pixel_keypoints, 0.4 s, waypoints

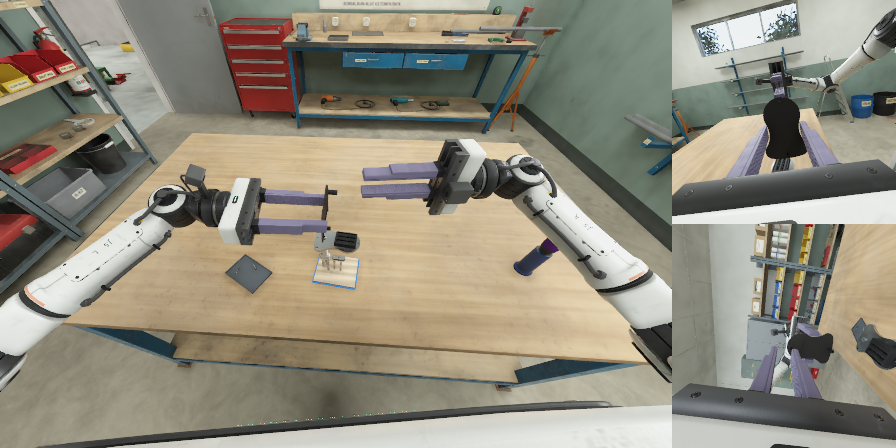R 57 -70 385, -100 4 -3, 0 65 76, 26. L -30 -22 431, 99 4 12, 5 76 -64, 58. Base. Head -4 49. Camera 590, 0 -66 -75

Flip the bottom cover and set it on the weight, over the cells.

R642424489576411488570444489 L429458460484516570485475548 B500500500
